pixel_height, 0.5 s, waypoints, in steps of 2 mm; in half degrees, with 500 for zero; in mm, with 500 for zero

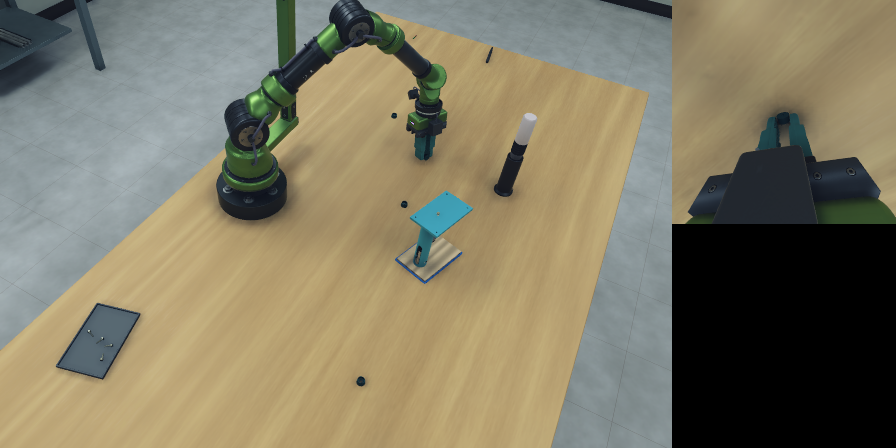R 281 950 1145, 7 99 -11, -86 0 -51, 18. Camera 1724, 3 74 68, 100 -4 0

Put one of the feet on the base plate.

R423149392500500500496
